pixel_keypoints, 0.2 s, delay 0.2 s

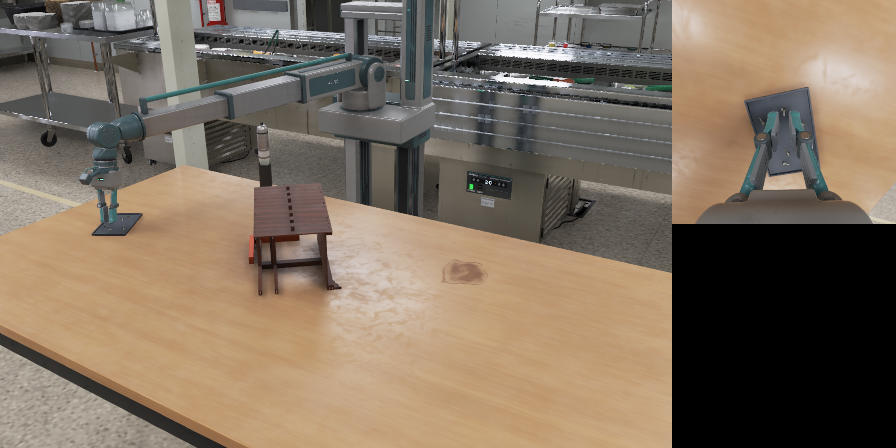R -635 -20 1879, -1 98 21, -97 -6 23, 13. Base. Camera 763, -3 -92 -40

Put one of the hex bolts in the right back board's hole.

R270438499278502499267500499
